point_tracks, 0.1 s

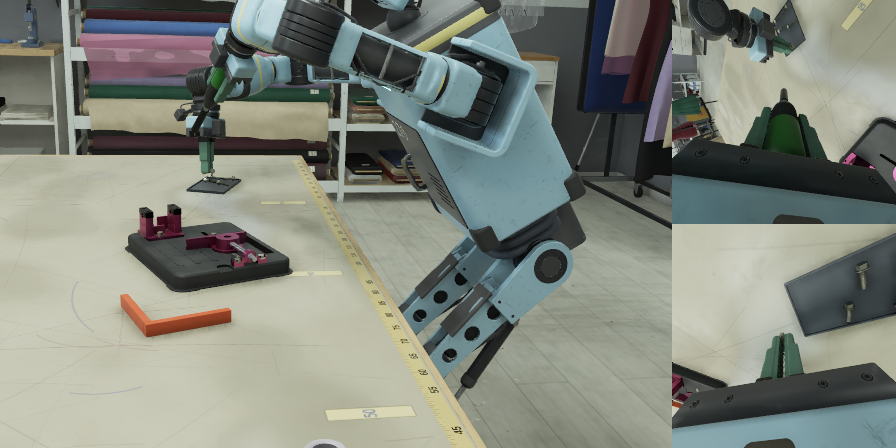R -311 -135 1950, 1 100 5, 35 -5 94, 5. L -249 -282 1689, -46 56 69, 39 82 -41, 36. Base. Camera 488, 4 -96 -28
0: (205.0, 117.0, 1.945)
1: (203.4, 166.9, 1.939)
2: (208.5, 167.1, 1.962)
10: (237.7, 47.0, 1.607)
11: (220.3, 98.0, 1.677)
12: (211.5, 77.9, 1.700)
base: (0.000, 0.000, 0.000)

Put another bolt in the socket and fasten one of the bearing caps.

0: (196.5, 108.0, 1.923)
1: (196.7, 157.6, 1.907)
2: (202.3, 158.3, 1.924)
10: (237.9, 51.8, 1.624)
11: (217.0, 94.0, 1.705)
12: (214.0, 86.6, 1.712)
